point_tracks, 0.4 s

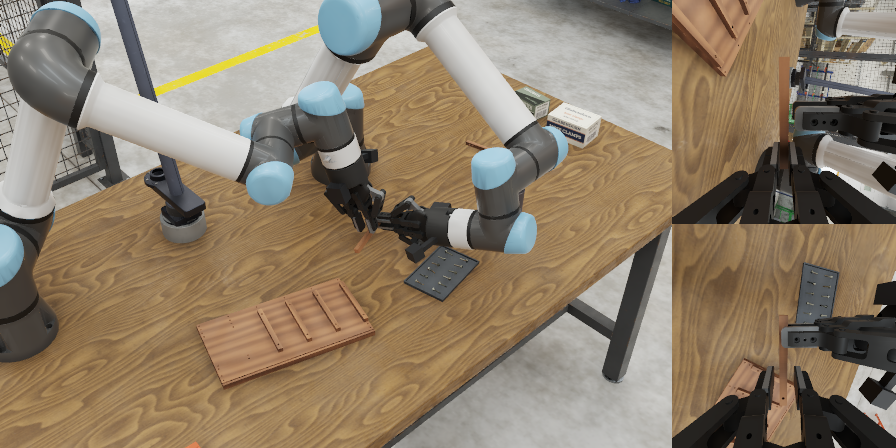R 56 -7 1559, 30 77 56, 82 9 -57, 22. L 106 -5 1591, -82 -8 56, -31 -77 -56, 9. Camera 1140, -2 -78 -63
0: (345.5, 170.0, 1.492)
1: (354.5, 218.5, 1.571)
2: (372.4, 220.4, 1.547)
10: (441.5, 225.7, 1.524)
11: (385.8, 215.0, 1.583)
12: (389.6, 226.1, 1.600)

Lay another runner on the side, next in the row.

0: (347.2, 174.7, 1.498)
1: (355.9, 222.6, 1.578)
2: (373.7, 224.7, 1.554)
10: (441.6, 225.7, 1.524)
11: (386.5, 216.8, 1.586)
12: (389.2, 224.5, 1.597)
